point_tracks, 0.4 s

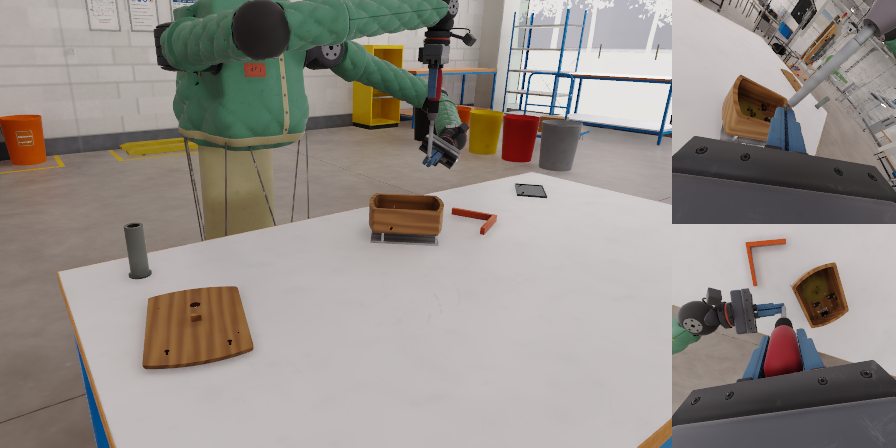R 259 -348 1296, -1 94 35, -38 32 -87, 35. L 259 -175 1371, -50 44 -75, -80 -57 20, 2. Camera 477, 1 -94 -34
0: (436.5, 43.5, 1.254)
1: (434.7, 90.9, 1.320)
2: (430.4, 92.6, 1.271)
10: (441.9, 146.9, 1.460)
11: (424.1, 158.4, 1.373)
12: (430.6, 162.6, 1.369)

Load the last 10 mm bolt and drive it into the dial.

0: (436.6, 43.2, 1.254)
1: (433.5, 91.1, 1.304)
2: (431.9, 91.7, 1.286)
10: (440.9, 145.5, 1.460)
11: (423.4, 156.9, 1.373)
12: (429.4, 160.8, 1.368)
